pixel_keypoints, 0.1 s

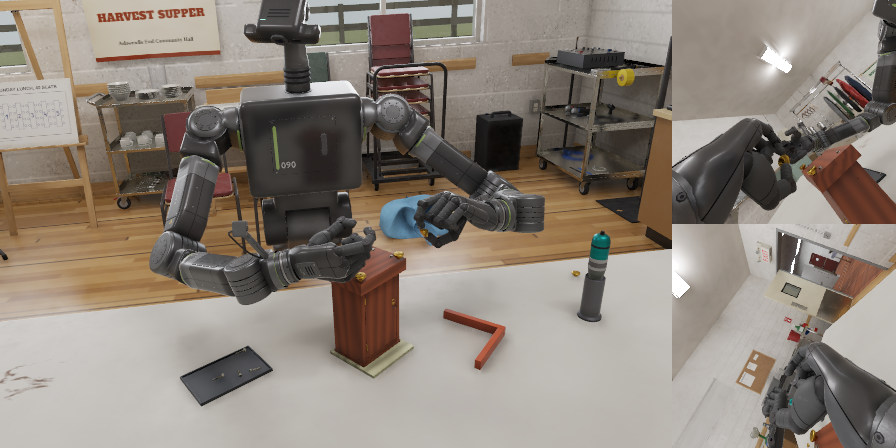R 49 0 888, 75 -57 33, 56 28 -78, 15, tips 17 26 106, 17 69 107, 6 43 74, -10 40 66, -22 39 59. L 157 21 973, -77 63 -10, 53 73 44, 6, tips 18 -32 106, 19 -61 107, 6 -45 63, -10 -43 56, -22 -42 51. Base. Camera 654, -5 -92 -40

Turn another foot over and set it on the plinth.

R474563500521494502535504498t500500500m500500500r500500500l500500499 L615455478566516466561503468t500495497i501505497m500500500r500500500l501501501 B500500500
